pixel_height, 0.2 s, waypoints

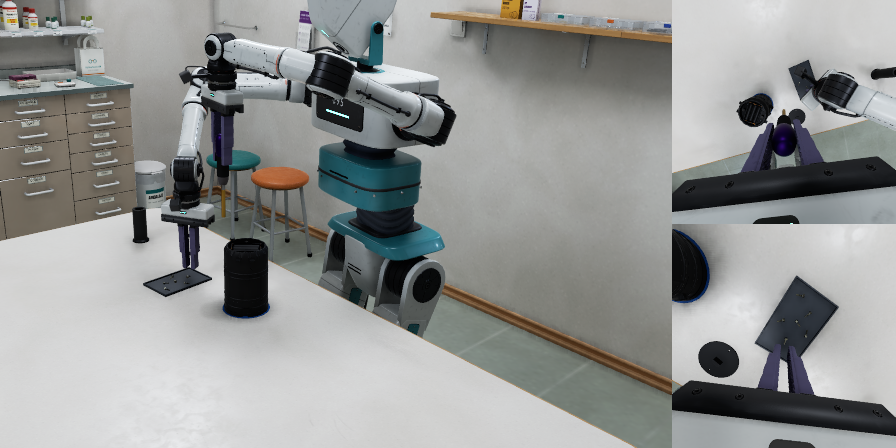R -355 765 1730, 1 100 3, -96 0 28, 13. L -253 454 1650, -1 100 0, -57 0 82, 35. Base. Camera 805, 1 35 94, 100 -4 0

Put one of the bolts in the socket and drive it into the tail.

R189263038500502500500 L222156353500500500465 B500500500
